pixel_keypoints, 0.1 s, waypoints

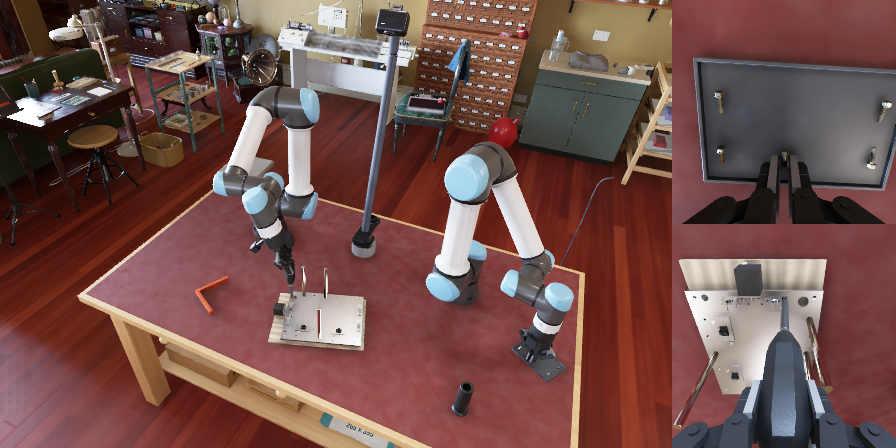R -157 137 1519, 32 77 55, 10 -60 79, 32. L 638 427 1469, -2 79 61, 56 51 -65, 6. Camera 1252, 2 -79 -61

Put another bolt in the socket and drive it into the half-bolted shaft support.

R439519501451566503454554498 L704658501698699499689688503
